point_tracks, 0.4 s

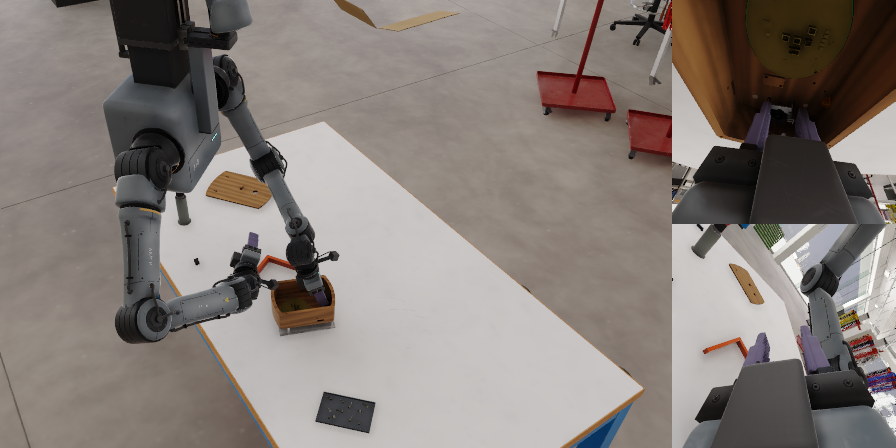R -253 58 1890, -2 -56 83, 40 -76 -50, 46. L -45 226 1995, 28 68 67, -23 -63 74, 37. Base. Camera 2277, 3 -77 -64
0: (245.5, 268.0, 1.791)
1: (245.5, 251.2, 1.907)
2: (253.1, 234.4, 1.874)
10: (308.6, 271.4, 1.914)
11: (318.6, 289.2, 2.016)
12: (322.6, 302.4, 1.974)
base: (0.000, 0.000, 0.000)

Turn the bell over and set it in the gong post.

0: (245.3, 267.9, 1.791)
1: (245.3, 251.2, 1.907)
2: (252.9, 234.3, 1.874)
10: (307.5, 272.1, 1.915)
11: (318.6, 294.1, 2.004)
12: (320.0, 298.7, 1.989)
